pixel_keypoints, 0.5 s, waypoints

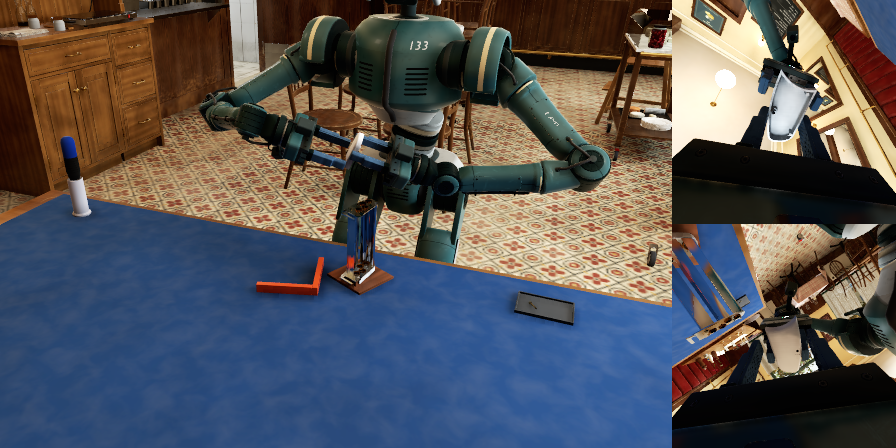R 13 -156 1235, 94 31 14, 15 -74 66, 62. L 47 -165 1216, -94 -32 -15, -18 80 -57, 42. Base. Camera 670, 1 -90 -44

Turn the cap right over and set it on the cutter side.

R459368502509403515512389489 L571412500518397502523372498 B500500500
